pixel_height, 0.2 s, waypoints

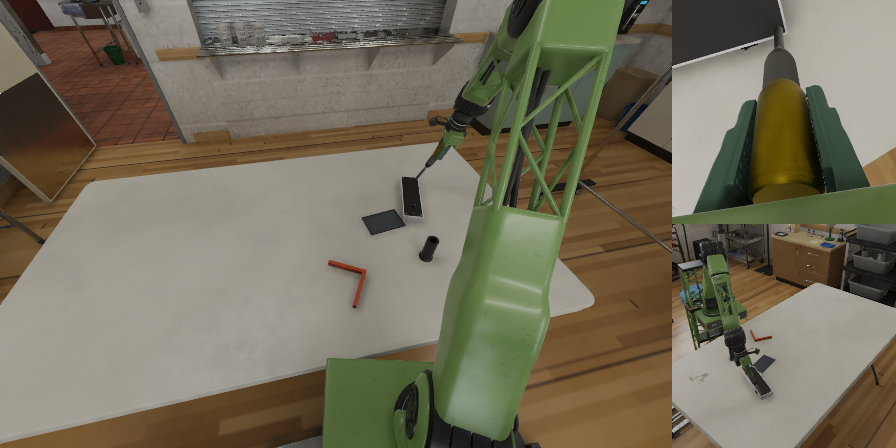R 410 568 886, -11 97 20, 14 -19 97, 34. Base. Head 2 48. Camera 746, 0 74 67, 100 0 0

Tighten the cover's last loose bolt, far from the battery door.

R434152184493500492491 B500500500
